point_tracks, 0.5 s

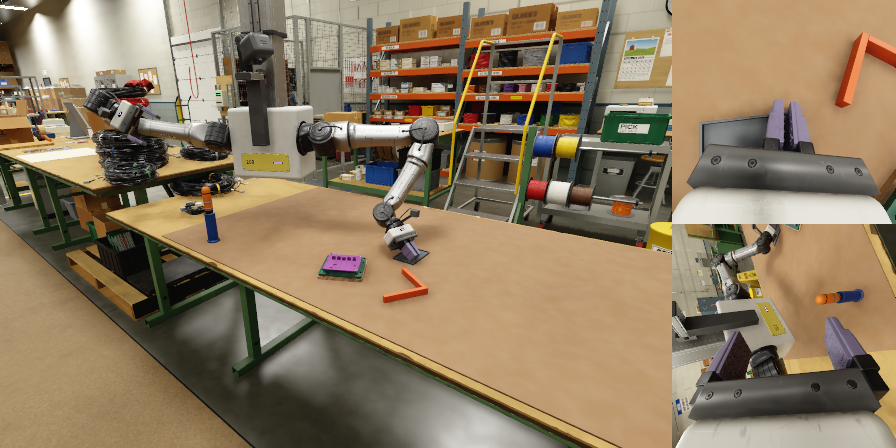R -636 -321 1239, 88 47 11, -47 88 0, 92. L 252 101 1186, 49 76 -43, -82 22 -54, 6. Base. Camera 537, -2 -94 -35
0: (113.6, 110.4, 1.225)
1: (154.9, 113.5, 1.239)
2: (139.3, 142.7, 1.239)
10: (392.1, 225.9, 1.238)
11: (409.8, 255.1, 1.179)
12: (415.4, 253.0, 1.193)
base: (0.000, 0.000, 0.000)

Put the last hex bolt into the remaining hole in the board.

0: (113.6, 110.3, 1.225)
1: (154.8, 113.4, 1.239)
2: (139.3, 142.6, 1.239)
10: (389.8, 210.6, 1.214)
11: (407.5, 240.2, 1.158)
12: (412.1, 238.6, 1.169)
